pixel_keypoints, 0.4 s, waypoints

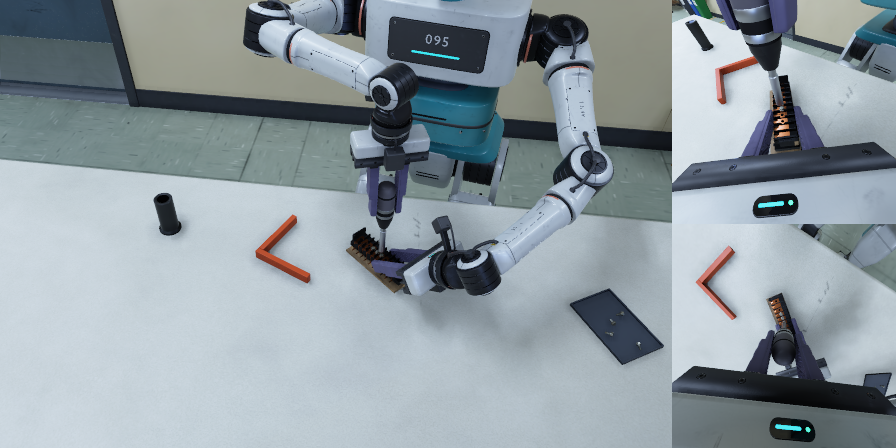R 92 -33 1158, 0 71 71, 98 -12 12, 35. L 104 74 1251, -52 -3 85, 77 -45 45, 38. Base. Camera 961, 0 -71 -70

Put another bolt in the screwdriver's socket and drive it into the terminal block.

R551396500536474500559469499 L588561500565539505534568496
